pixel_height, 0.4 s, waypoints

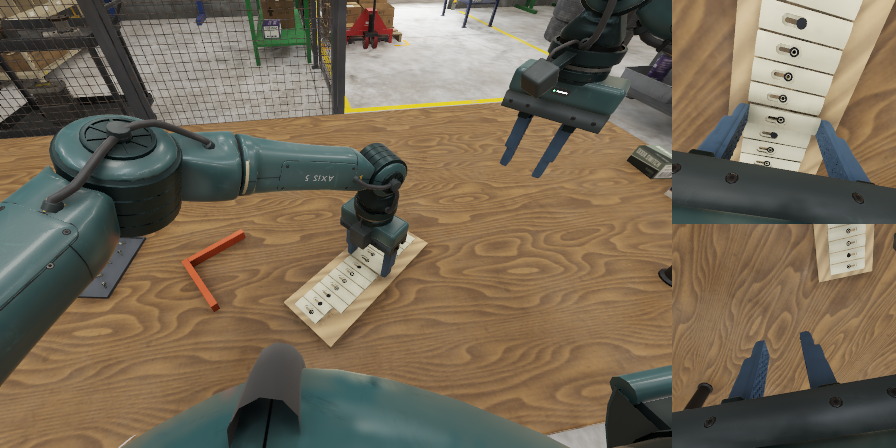R 272 244 361, 0 100 0, -75 0 66, 34. L 64 461 351, 1 100 0, 73 -1 -68, 72. Base. Camera 490, 0 72 69, 100 0 0

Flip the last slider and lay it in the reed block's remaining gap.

L367260023500500500496 B500500500
